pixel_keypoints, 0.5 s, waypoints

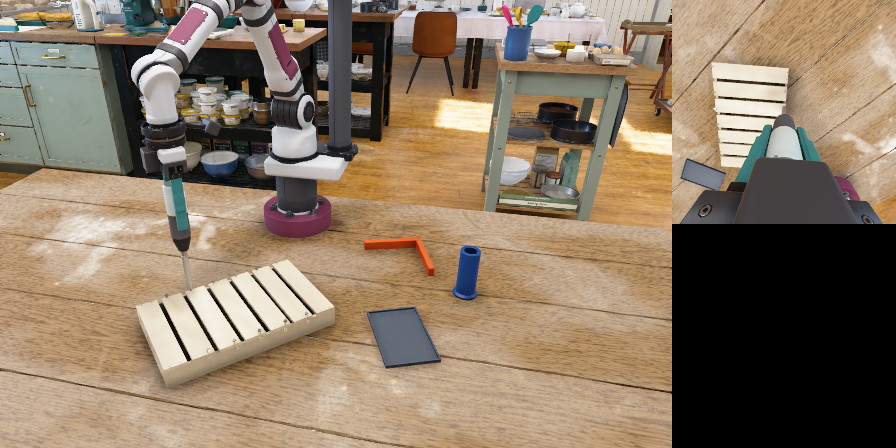R -279 -11 914, 1 89 46, -50 -40 77, 35. Camera 1376, 0 -88 -47

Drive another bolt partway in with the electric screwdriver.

R333395499344494514341487486
